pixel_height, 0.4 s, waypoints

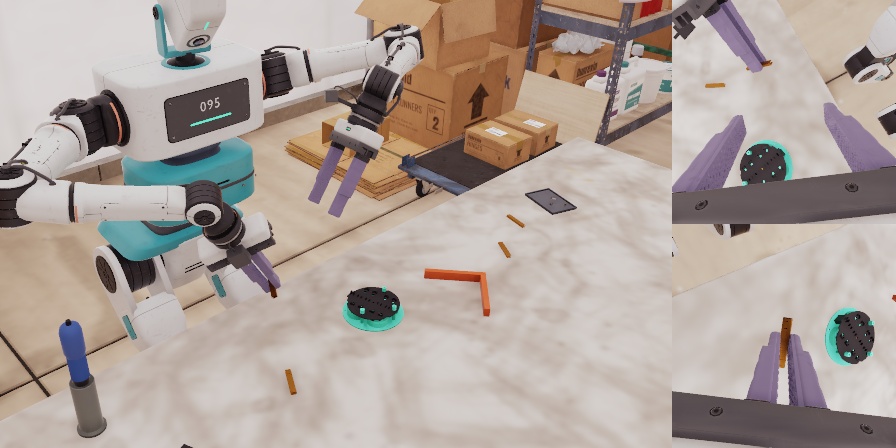R -118 807 1131, 37 86 35, 90 -42 9, 10. L -14 700 1254, -42 83 -38, -41 20 89, 92. Base. Camera 911, 1 51 86, 100 -1 0

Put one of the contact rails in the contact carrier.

R298263124492455459497 L318240155504470531490
